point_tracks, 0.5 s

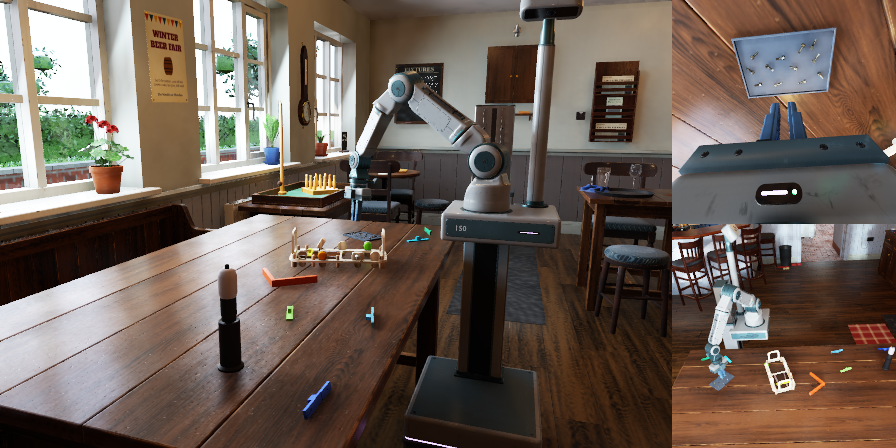R 78 -24 2001, -7 99 14, 60 15 -79, 10. Base. Camera 444, 0 -98 -19
0: (357.2, 186.5, 1.985)
1: (352.4, 216.4, 2.013)
2: (357.2, 217.5, 1.990)
base: (0.000, 0.000, 0.000)

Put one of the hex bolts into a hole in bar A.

0: (363.9, 189.4, 1.975)
1: (357.3, 219.6, 1.992)
2: (363.4, 220.6, 1.973)
